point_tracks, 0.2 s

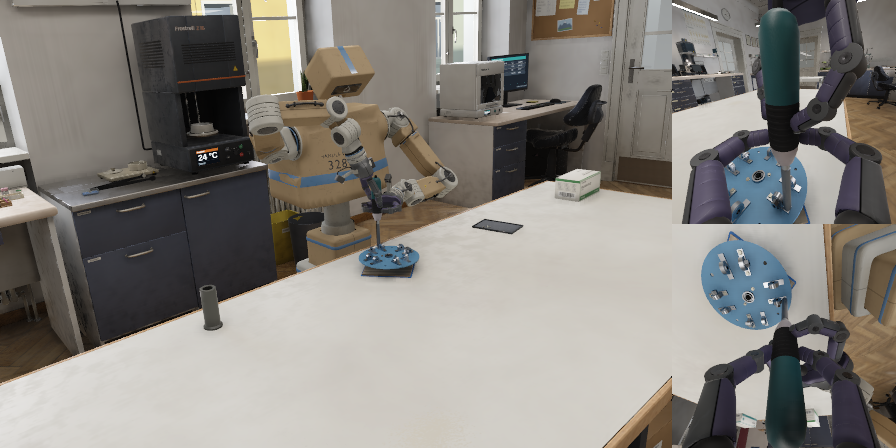R 123 -68 1664, 40 82 40, -33 -27 90, 24, tips 0 -19 145, 0 21 146. L 121 -39 1664, -43 30 -85, -90 -7 43, 24, tips 0 21 129, 0 -20 130. Base. Camera 643, -7 -95 -31
0: (360.3, 166.6, 1.616)
1: (378.4, 202.5, 1.644)
2: (372.7, 199.1, 1.683)
3: (0.000, -0.019, 0.145)
4: (0.000, 0.021, 0.146)
10: (388.5, 199.9, 1.767)
11: (368.2, 209.9, 1.674)
12: (381.7, 210.8, 1.655)
13: (0.000, 0.021, 0.129)
14: (0.000, -0.020, 0.130)
base: (0.000, 0.000, 0.000)

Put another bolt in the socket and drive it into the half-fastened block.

0: (360.4, 167.2, 1.616)
1: (377.5, 202.5, 1.651)
2: (373.7, 200.2, 1.677)
3: (0.000, 0.008, 0.132)
4: (0.000, -0.019, 0.123)
10: (388.2, 200.7, 1.769)
11: (370.3, 210.9, 1.673)
12: (379.3, 211.5, 1.660)
13: (0.000, 0.005, 0.120)
14: (0.000, 0.006, 0.114)
